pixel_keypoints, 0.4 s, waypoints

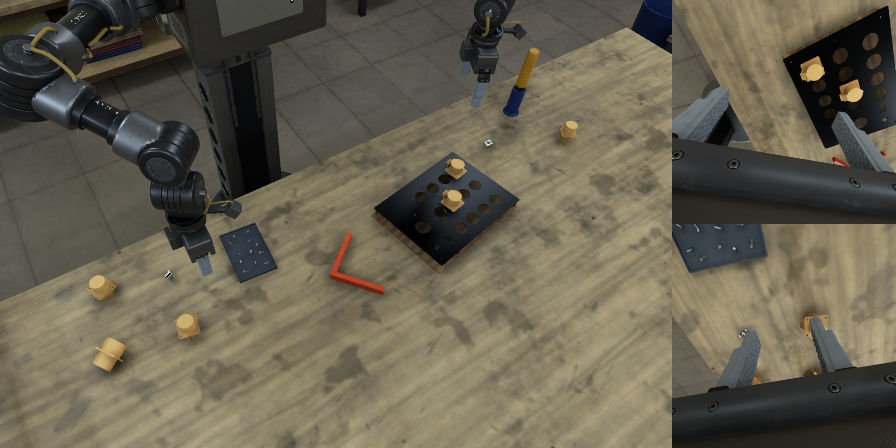R -272 69 1026, -3 60 80, 49 71 -51, 53. L 329 -338 1239, -3 60 80, 4 80 -60, 110. Base. Camera 1047, 3 -60 -80

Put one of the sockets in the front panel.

R331572502345594504345643499 L646227500639318500628267500
